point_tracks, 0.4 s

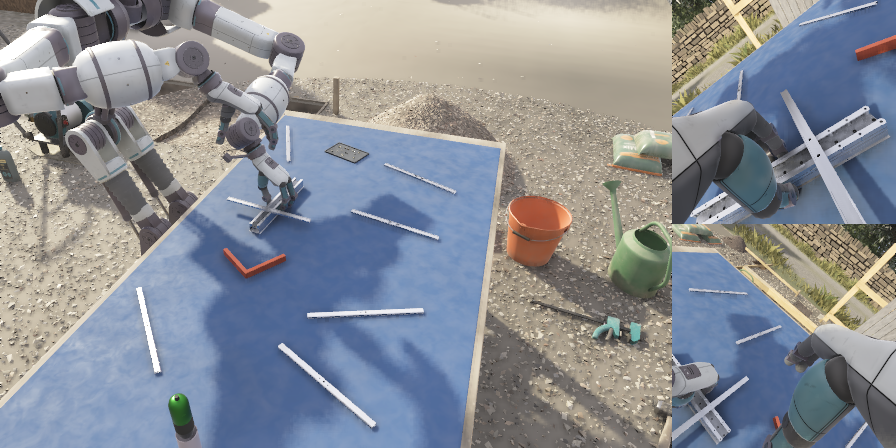R -244 -229 1394, -2 81 59, 100 4 -3, 119, tips 21 -14 152, 30 130 154, 6 130 154. L -196 -67 1687, -1 80 59, -92 -24 31, 28, tips 22 -35 153, 30 -83 154, 6 -84 154. Base. Camera 968, 2 -81 -59
0: (241.2, 96.8, 1.323)
1: (219.8, 137.8, 1.396)
2: (270.6, 139.9, 1.392)
3: (0.021, -0.014, 0.152)
4: (0.030, 0.130, 0.154)
5: (0.006, 0.130, 0.154)
10: (273.1, 171.2, 1.616)
11: (268.9, 201.1, 1.694)
12: (281.9, 204.5, 1.679)
13: (0.022, -0.035, 0.153)
14: (0.030, -0.083, 0.154)
15: (0.006, -0.084, 0.154)
base: (0.000, 0.000, 0.000)

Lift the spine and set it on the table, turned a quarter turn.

0: (241.1, 96.8, 1.323)
1: (219.8, 137.8, 1.396)
2: (270.6, 139.8, 1.392)
3: (0.021, -0.013, 0.152)
5: (0.006, 0.130, 0.155)
10: (272.8, 165.9, 1.605)
11: (270.7, 196.7, 1.682)
12: (279.6, 199.1, 1.671)
13: (0.025, -0.067, 0.141)
14: (0.029, -0.059, 0.147)
15: (0.006, -0.071, 0.150)
